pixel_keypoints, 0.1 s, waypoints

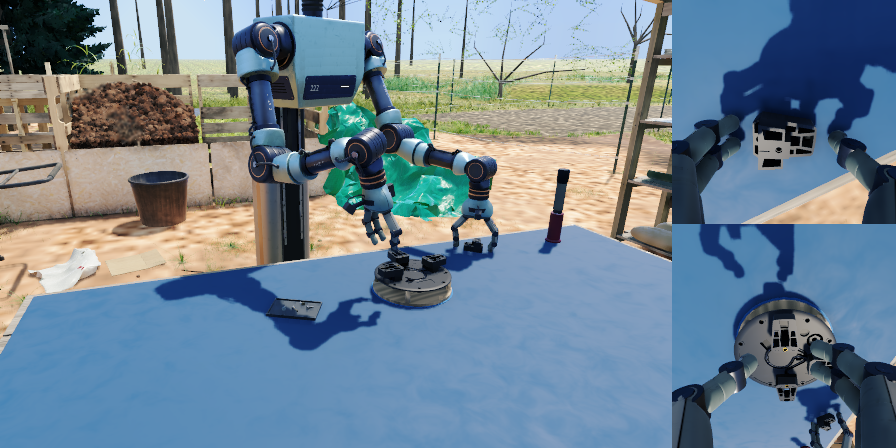R 118 41 1097, 23 88 42, -47 -28 84, 50, tips 0 -34 145, 12 33 146, -12 33 146. L 421 62 1422, 0 94 33, -95 -10 28, 83, tips 0 51 145, 12 -49 147, -12 -49 146. Base. Camera 1289, 0 -95 -32

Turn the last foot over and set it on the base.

R539456500558532497540517503t500500500i500500500 L639473500617526501655531499t500500500i500500500m500500500 B500500500
